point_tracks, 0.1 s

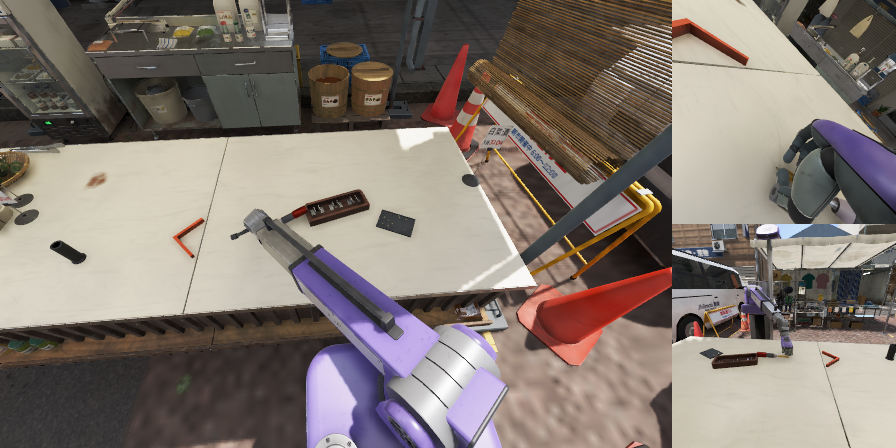R -318 37 1059, 0 60 80, -45 -71 54, 0, tips 18 36 104, 19 60 104, 6 36 86, -9 31 78, -18 32 70. Base. Head -5 54. Camera 1653, 0 -59 -81
0: (248.6, 213.6, 0.963)
1: (257.3, 234.0, 1.054)
2: (255.9, 230.4, 1.065)
3: (0.018, 0.036, 0.104)
4: (0.019, 0.060, 0.104)
5: (0.006, 0.036, 0.086)
6: (-0.009, 0.031, 0.078)
7: (-0.018, 0.032, 0.070)
base: (0.000, 0.000, 0.000)
head: (-0.088, 0.942)

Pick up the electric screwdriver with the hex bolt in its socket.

0: (252.5, 208.0, 0.946)
1: (260.8, 229.3, 1.037)
2: (259.4, 225.6, 1.048)
4: (0.019, 0.061, 0.104)
